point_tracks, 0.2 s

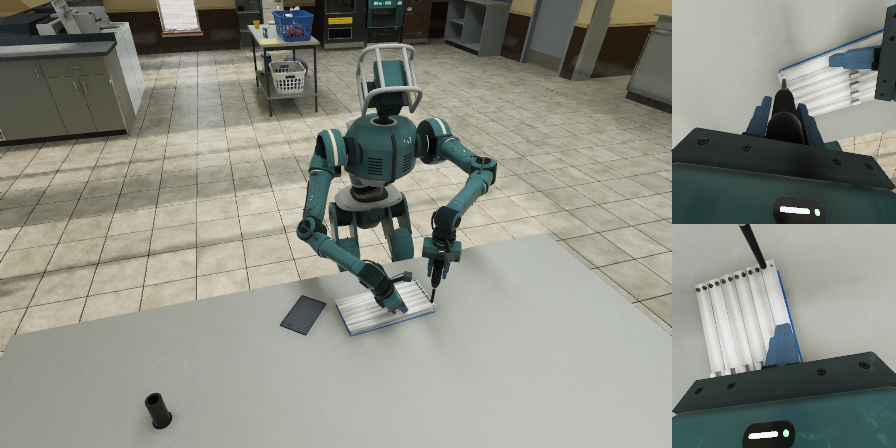R 219 272 1280, 56 58 59, 28 54 -79, 0. L 320 156 1254, 0 83 56, -97 -13 20, 35. Base. Camera 999, 0 -82 -57
0: (384.6, 289.4, 1.209)
1: (401.5, 305.1, 1.287)
2: (404.0, 309.5, 1.272)
10: (441.7, 242.1, 1.186)
11: (427.3, 271.1, 1.259)
12: (444.9, 273.8, 1.248)
base: (0.000, 0.000, 0.000)

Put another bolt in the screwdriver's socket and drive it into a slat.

0: (383.9, 291.0, 1.214)
1: (400.8, 306.5, 1.293)
2: (403.3, 310.9, 1.277)
10: (441.5, 243.9, 1.190)
11: (432.7, 273.4, 1.260)
12: (439.2, 274.4, 1.256)
